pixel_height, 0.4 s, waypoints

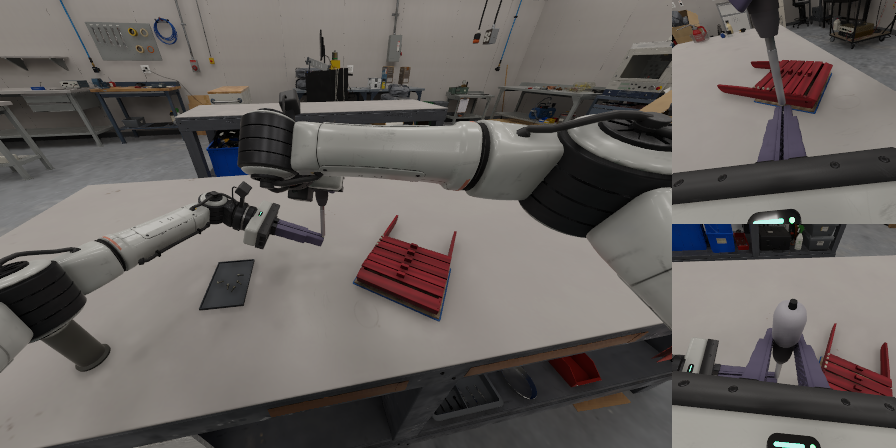R -29 217 455, 16 56 81, 98 1 -20, 30. L -45 360 444, 94 34 -3, -3 0 -100, 2. Base. Camera 447, 0 57 82, 100 0 0

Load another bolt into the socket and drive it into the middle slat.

R322186229500500500490 L317238089500500499498 B500500500
